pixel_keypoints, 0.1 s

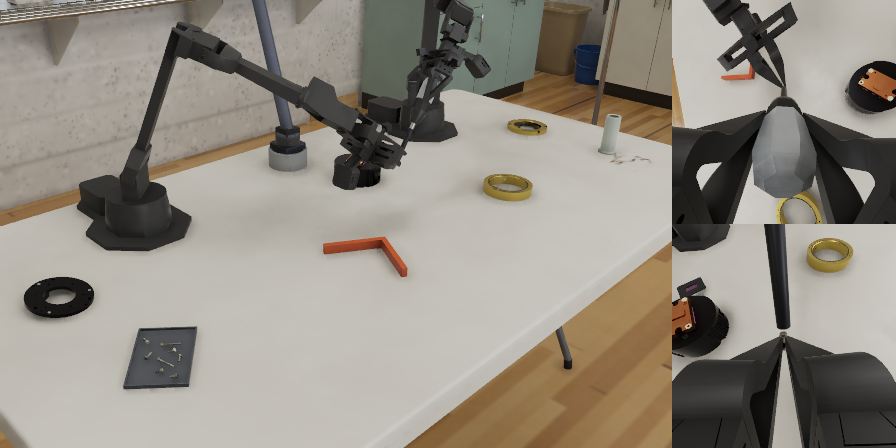R 122 -128 1572, 49 37 79, 72 34 -61, 2. L 194 -277 1580, -40 92 -1, -29 -12 95, 33. Camera 703, 2 -89 -45

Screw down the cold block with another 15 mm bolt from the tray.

R531372500553408499557412501 L608238500583313498591311502
